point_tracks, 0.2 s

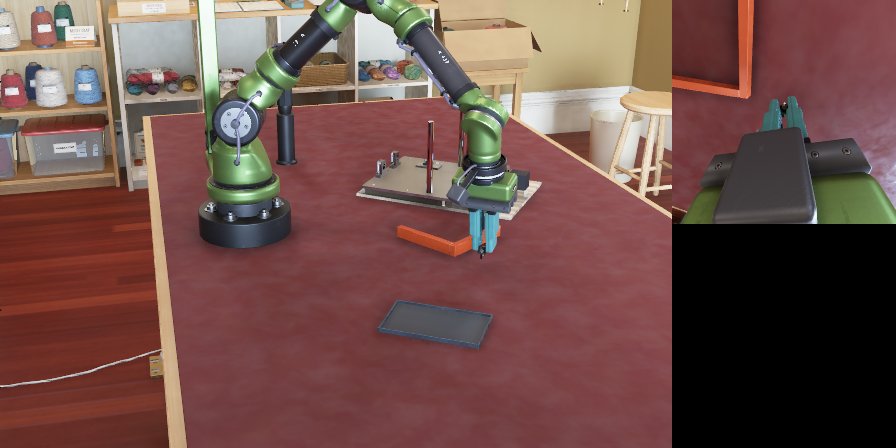R 245 28 1465, 8 86 51, 90 15 -40, 12. Camera 617, -1 -93 -37
0: (483.5, 176.1, 1.403)
1: (473.8, 238.6, 1.471)
2: (492.8, 241.7, 1.458)

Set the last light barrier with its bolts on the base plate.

0: (491.0, 159.2, 1.409)
1: (480.4, 222.2, 1.476)
2: (496.7, 224.3, 1.468)
